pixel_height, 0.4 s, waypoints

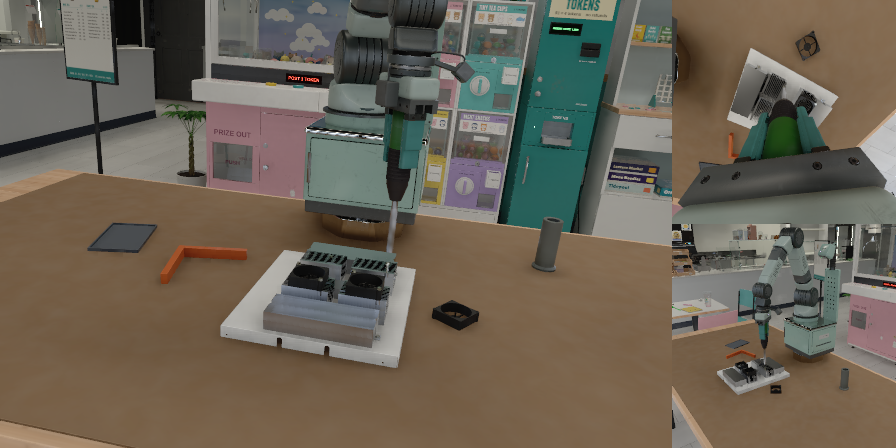R 112 173 829, 0 100 0, 43 0 -90, 37. Camera 428, 2 33 94, 100 -7 0

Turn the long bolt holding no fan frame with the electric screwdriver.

R400155256500599500463
